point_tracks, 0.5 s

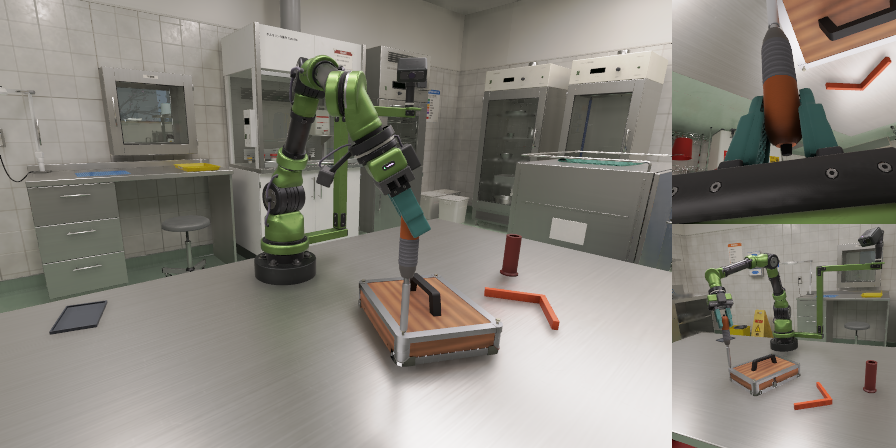R 124 -1 560, 50 84 23, -3 -25 97, 30. Camera 386, 1 -97 -25
0: (378.3, 154.4, 0.532)
1: (418.7, 226.6, 0.535)
2: (411.0, 218.7, 0.584)

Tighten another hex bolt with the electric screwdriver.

0: (378.1, 159.9, 0.535)
1: (417.2, 231.0, 0.542)
2: (411.1, 224.4, 0.581)
